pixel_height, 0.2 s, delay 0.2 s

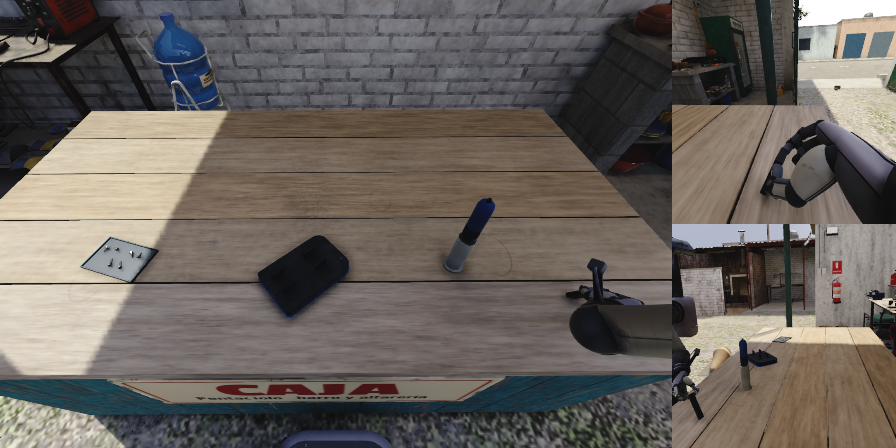R 522 532 271, 21 63 74, 96 0 -27, 8, tips 15 24 90, 15 53 91, 6 37 57, -8 35 51. Base. Head 0 50. Camera 606, 0 77 64, 100 0 0

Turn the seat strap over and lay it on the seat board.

R595311054479500506497t501501500i501497499m500500500r500500500 B500500500
